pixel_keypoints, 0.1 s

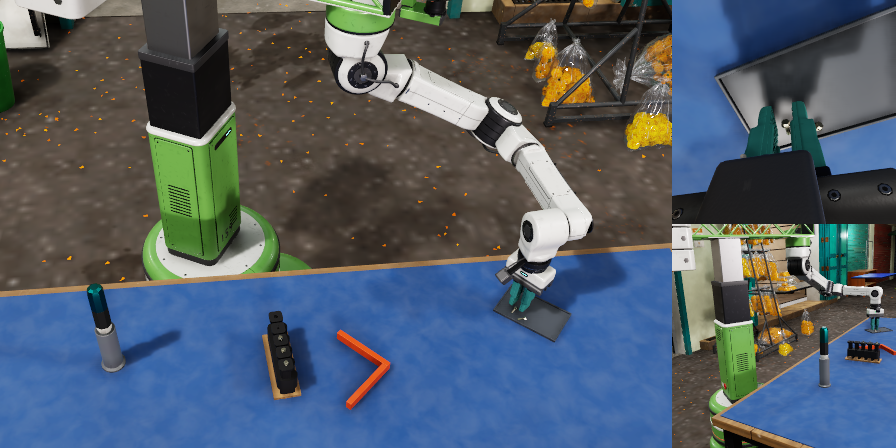R 410 172 1673, -5 73 68, 71 50 -49, 16. Base. Camera 1275, 5 -73 -68

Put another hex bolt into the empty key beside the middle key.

R692561503674610502687623503 B500500500
